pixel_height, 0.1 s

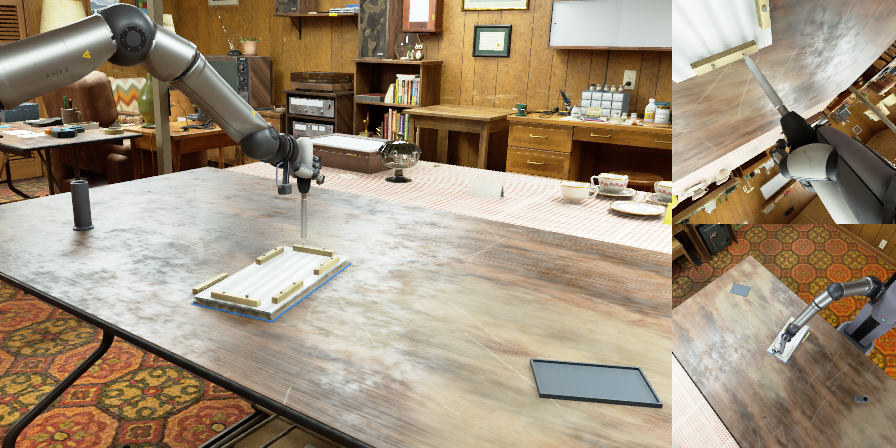R -12 258 1285, 92 19 34, -39 39 83, 0, tips 31 55 86, 17 30 59, 5 28 61, -8 28 59. Base. Camera 438, 0 27 96, 100 -1 0

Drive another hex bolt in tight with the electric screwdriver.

R327171180500500500500t498505497i500508486m500508482r501507478 B500500500
